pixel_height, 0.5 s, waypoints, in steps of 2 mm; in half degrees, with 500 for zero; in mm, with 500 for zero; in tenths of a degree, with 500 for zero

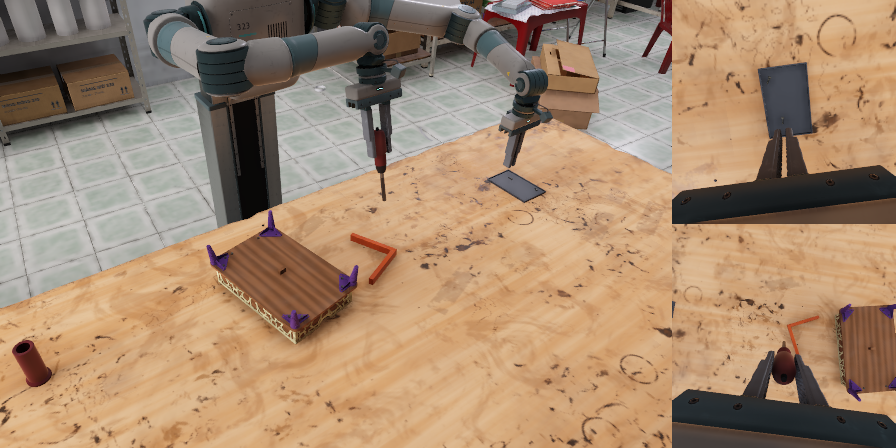R 105 662 1140, 13 97 -19, -83 0 -55, 35. L 532 867 1416, -3 100 3, -82 -1 -57, 8. Base. Camera 1684, 0 62 79, 100 0 0

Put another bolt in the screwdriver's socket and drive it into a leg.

R378148511500500500465 L508167399500500500501 B500500500
